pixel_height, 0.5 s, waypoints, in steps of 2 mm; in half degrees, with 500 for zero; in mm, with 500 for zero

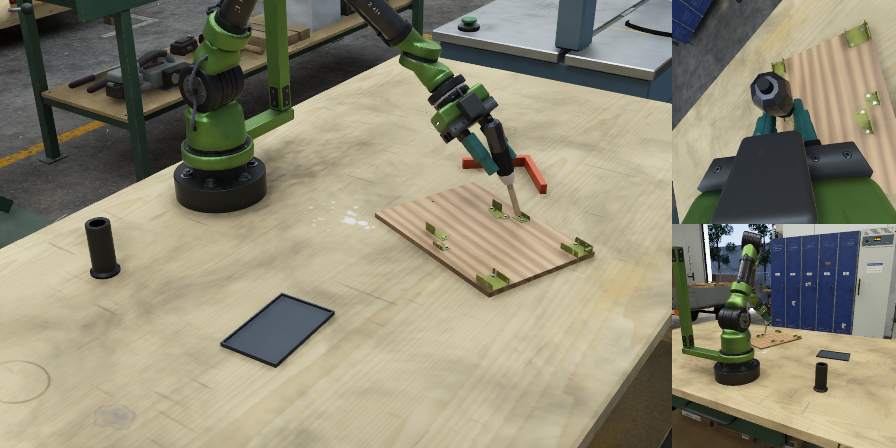R 256 614 1325, 57 69 -44, -80 35 -49, 28. Camera 1503, -1 48 88, 100 2 0

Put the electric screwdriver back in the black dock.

R466115494509540512472
